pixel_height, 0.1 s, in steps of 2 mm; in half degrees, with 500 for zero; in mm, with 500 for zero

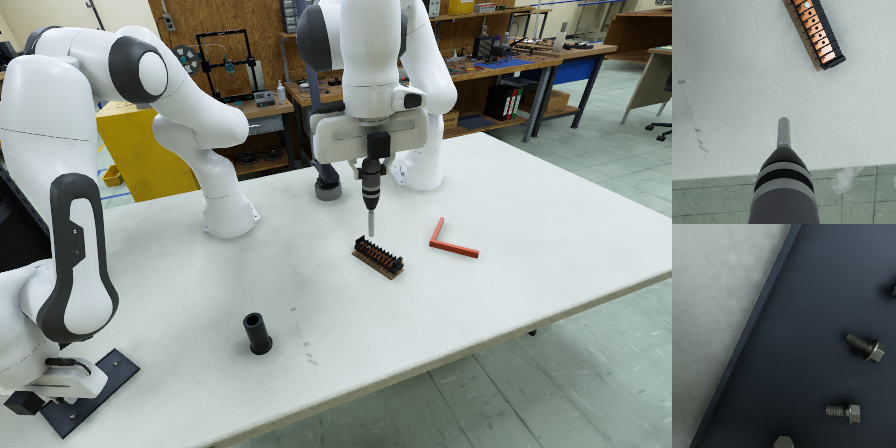R -555 575 285, 0 100 -2, 100 0 -7, 3. L 46 263 526, 0 100 0, 97 0 23, 35. Camera 1360, -4 59 81, 100 7 0

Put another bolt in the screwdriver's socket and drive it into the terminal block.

R065386406501503497497 L370169549500500500465
